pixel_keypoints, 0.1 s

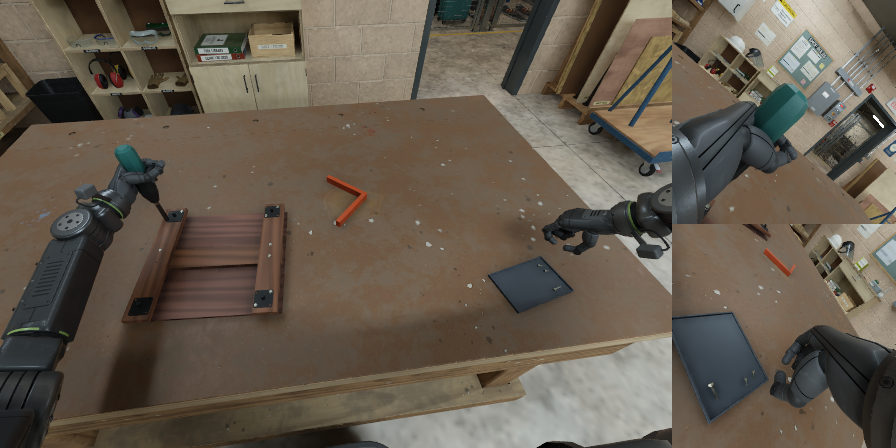R 477 48 650, 0 66 75, -73 -51 45, 5, tips 15 27 91, 15 52 92, 5 37 63, -8 33 55, -18 33 50. L -374 -134 653, 80 -45 40, 60 66 -45, 0, tips 12 -37 97, 18 -23 95, 6 -33 65, -8 -32 64, -19 -31 62. Base. Camera 592, 0 -66 -76

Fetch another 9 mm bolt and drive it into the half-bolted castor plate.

R755474500724536502715528498t500500500i500500500m500500500r500500500l500500500 L267441507329412506326404506t511481491i504518483m500499494r500498491l501498488 B500500500
